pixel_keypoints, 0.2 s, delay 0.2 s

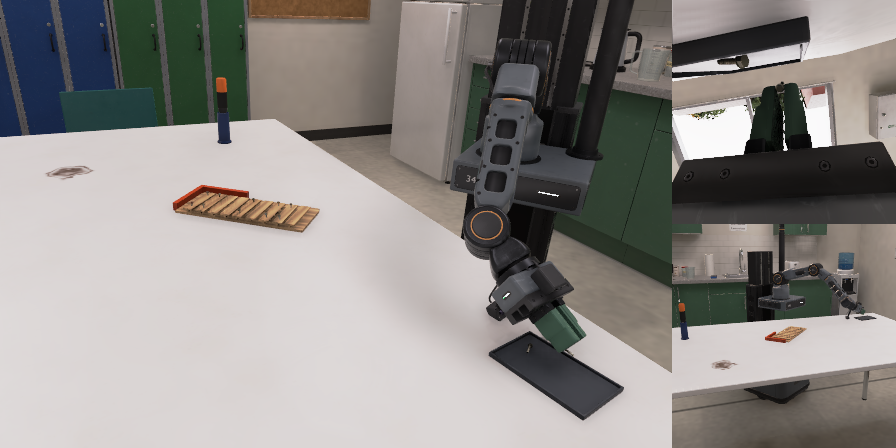R 323 158 706, 47 77 -44, 83 -20 52, 6. Base. Camera 469, 3 -91 -41

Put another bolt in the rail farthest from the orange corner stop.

R650530520692637541700631537 B500500500
